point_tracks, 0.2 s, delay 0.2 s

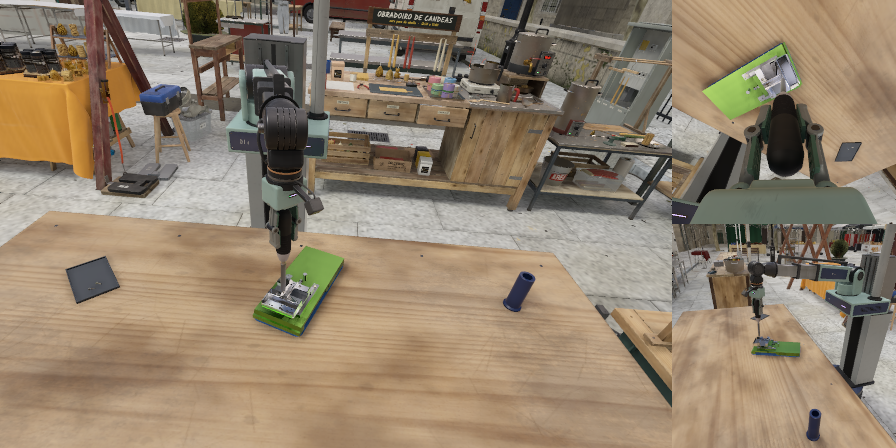R -109 25 708, -10 83 55, -72 32 -61, 31. Base. Camera 686, 8 -82 -57
0: (283.6, 183.9, 0.642)
1: (292.7, 231.0, 0.724)
2: (272.5, 239.4, 0.692)
base: (0.000, 0.000, 0.000)

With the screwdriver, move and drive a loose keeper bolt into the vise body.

0: (284.2, 186.9, 0.647)
1: (287.2, 235.9, 0.719)
2: (279.4, 239.2, 0.707)
